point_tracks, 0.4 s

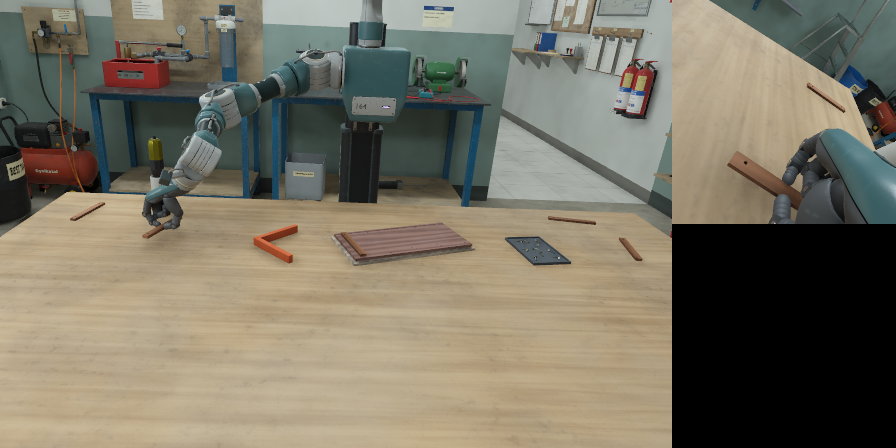R -415 13 1224, -6 92 39, -93 -19 31, 3, tips 18 34 106, 18 60 107, 6 45 63, -10 43 56, -22 42 51. Base. Camera 527, 4 -92 -38
0: (159.2, 181.1, 1.178)
1: (166.8, 229.3, 1.221)
2: (158.9, 227.5, 1.228)
3: (0.018, 0.034, 0.106)
4: (0.018, 0.060, 0.107)
5: (0.006, 0.045, 0.063)
6: (-0.010, 0.043, 0.056)
7: (-0.022, 0.042, 0.051)
base: (0.000, 0.000, 0.000)

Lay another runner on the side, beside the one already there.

0: (202.7, 175.2, 1.172)
1: (208.7, 223.5, 1.217)
2: (201.0, 222.3, 1.221)
3: (0.018, 0.039, 0.104)
4: (0.020, 0.055, 0.105)
5: (0.006, 0.044, 0.063)
6: (-0.011, 0.043, 0.056)
7: (-0.021, 0.042, 0.051)
base: (0.000, 0.000, 0.001)
